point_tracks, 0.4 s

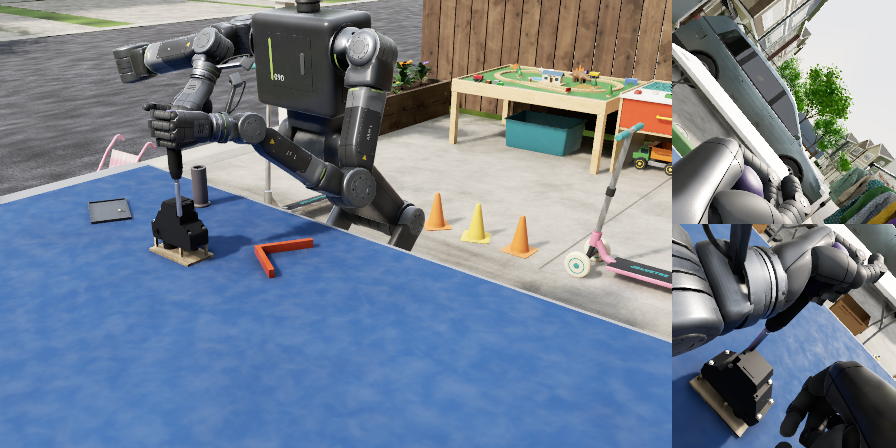R -313 -187 1635, 0 93 38, -45 34 -83, 0, tips 17 37 106, 19 57 108, 6 43 75, -10 41 66, -22 39 60. L -393 -219 1459, -99 -13 6, 9 -24 97, 0, tips 35 -63 103, 20 -36 69, 6 -35 69, -9 -31 65, -22 -33 59. Base. Camera 1423, 0 -93 -38
0: (192.9, 87.8, 1.590)
1: (199.5, 139.6, 1.643)
2: (194.2, 141.7, 1.627)
3: (0.017, 0.037, 0.106)
4: (0.019, 0.057, 0.108)
5: (0.006, 0.043, 0.075)
6: (-0.010, 0.041, 0.066)
7: (-0.022, 0.039, 0.060)
10: (198.7, 121.8, 1.453)
11: (142.3, 114.2, 1.469)
12: (138.9, 115.2, 1.450)
13: (0.035, -0.063, 0.103)
14: (0.020, -0.036, 0.069)
15: (0.006, -0.035, 0.069)
16: (-0.009, -0.031, 0.065)
17: (-0.022, -0.033, 0.059)
base: (0.000, 0.000, 0.000)

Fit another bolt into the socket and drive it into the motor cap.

0: (192.8, 88.0, 1.589)
1: (199.4, 139.7, 1.643)
2: (194.1, 141.9, 1.626)
6: (-0.010, 0.041, 0.065)
7: (-0.021, 0.039, 0.060)
10: (199.3, 126.5, 1.455)
11: (142.8, 118.7, 1.471)
12: (139.5, 119.8, 1.452)
13: (0.035, -0.066, 0.102)
14: (0.022, -0.045, 0.055)
15: (0.005, -0.044, 0.060)
16: (-0.011, -0.041, 0.055)
17: (-0.022, -0.040, 0.049)
